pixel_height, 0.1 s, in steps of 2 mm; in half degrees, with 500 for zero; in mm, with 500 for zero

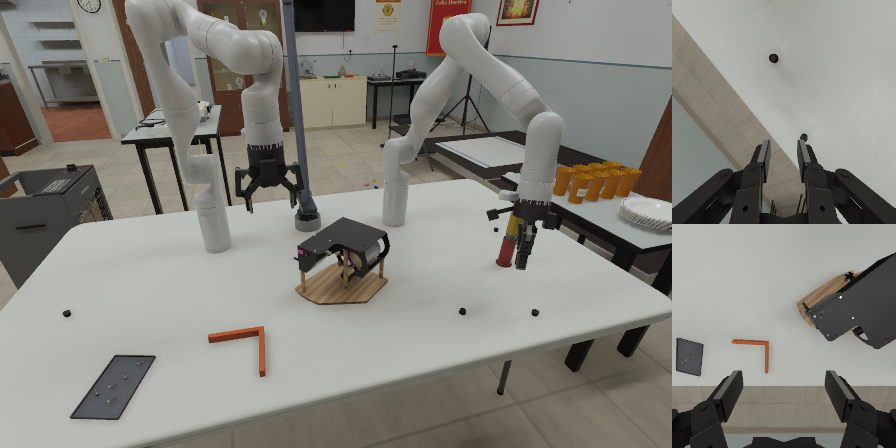R -149 336 696, 0 100 0, 97 0 25, 85. L 454 490 698, -9 95 -30, 41 31 86, 30. Camera 1410, -1 49 87, 100 1 0

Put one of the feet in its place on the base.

R271204537 L523261455495518495499
